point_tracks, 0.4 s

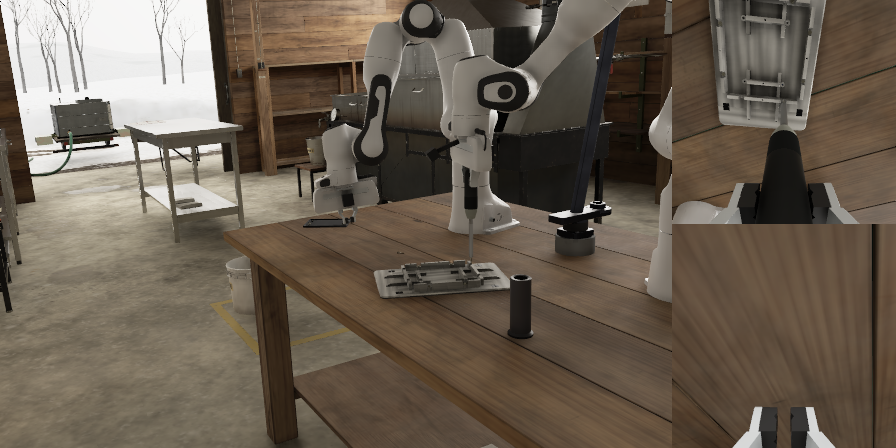R 40 -15 1970, 16 98 15, 98 -18 11, 9. L 320 -105 1536, 3 97 23, -12 -23 97, 32. Camera 523, -6 -97 -24
0: (341.9, 179.3, 1.953)
1: (343.5, 218.8, 1.969)
2: (352.6, 217.1, 1.972)
10: (469.8, 128.5, 1.508)
11: (465.7, 177.3, 1.561)
12: (472.5, 180.8, 1.511)

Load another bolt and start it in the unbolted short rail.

0: (358.6, 186.2, 1.890)
1: (359.4, 226.8, 1.908)
2: (366.1, 224.4, 1.927)
10: (469.9, 128.9, 1.508)
11: (467.8, 178.7, 1.546)
12: (470.5, 180.1, 1.526)
